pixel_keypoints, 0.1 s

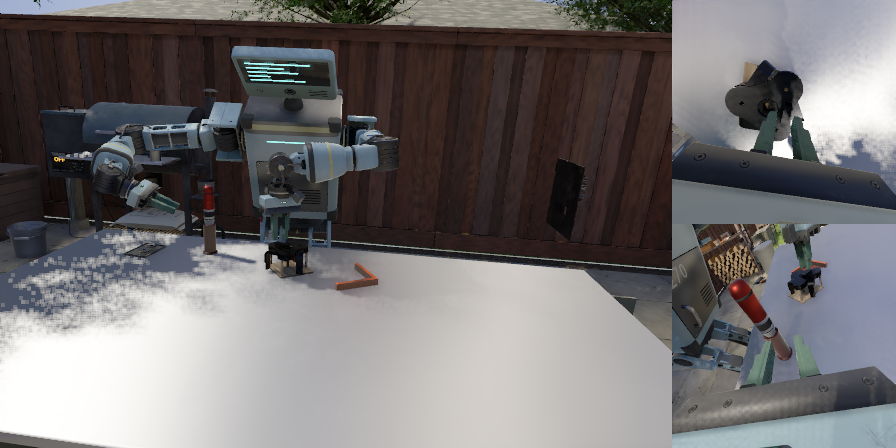R -510 -51 1389, 89 41 20, 1 42 -91, 28. L -166 34 1318, -4 96 28, -86 11 -49, 22. Base. Camera 522, 5 -96 -28

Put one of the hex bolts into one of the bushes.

R293460510332482511327491511 L454441497 B500500500
